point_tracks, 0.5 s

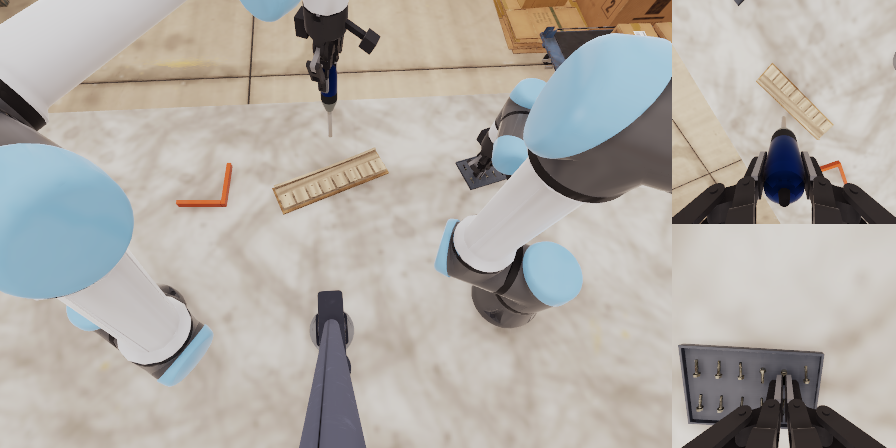R 402 -149 959, 0 41 91, -93 34 -15, 2. L -17 -302 696, 0 41 91, -37 85 -38, 36. Camera 841, 0 -41 -91
0: (497.8, 142.7, 0.849)
1: (482.8, 168.4, 0.960)
2: (476.0, 170.8, 0.957)
10: (324.9, 17.0, 0.586)
11: (321.1, 83.4, 0.685)
12: (331.7, 64.3, 0.707)

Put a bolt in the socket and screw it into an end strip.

0: (496.3, 127.4, 0.828)
1: (480.3, 159.1, 0.934)
2: (473.7, 160.6, 0.931)
10: (328.3, 15.7, 0.585)
11: (325.3, 80.6, 0.686)
12: (334.0, 64.7, 0.703)
